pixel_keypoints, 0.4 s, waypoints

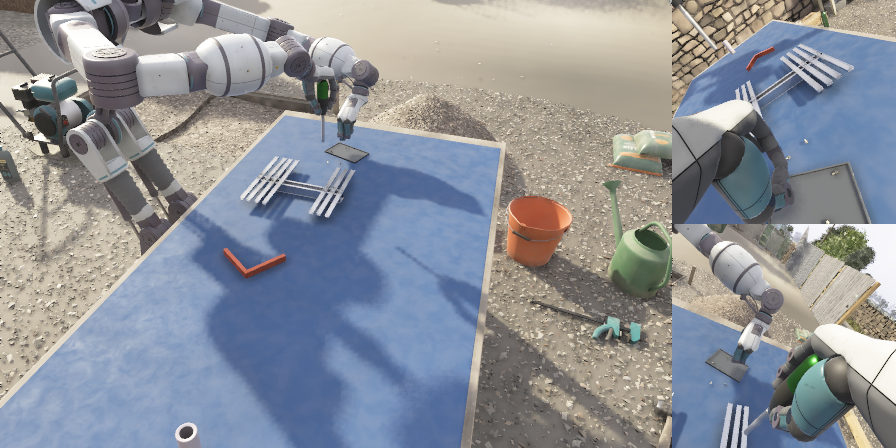R -41 -363 1575, 12 71 70, 59 -62 52, 21, tips 22 36 153, 34 77 155, 9 77 154. L 38 -323 1953, -4 80 59, 37 -54 76, 0, tips 24 -50 133, 28 -65 135, 9 -55 84. Base. Camera 968, 2 -81 -59

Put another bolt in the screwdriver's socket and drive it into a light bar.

R480269500484325503489320498t504527491i497483494m499492496 L510325493508368493509372492t501498499i501502499m500500500 B500500500
